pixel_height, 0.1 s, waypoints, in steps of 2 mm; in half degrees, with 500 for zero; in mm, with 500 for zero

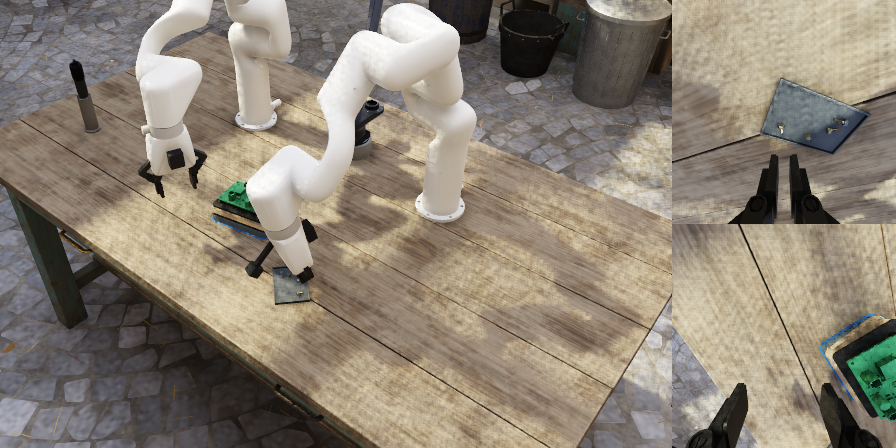R -376 979 1279, 0 100 -1, 89 0 45, 70. L -73 1047 1060, 23 96 13, -48 0 87, 11. Camera 1878, 0 65 76, 100 0 0

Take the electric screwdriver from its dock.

R151157462501494500497 L301277404500498500503
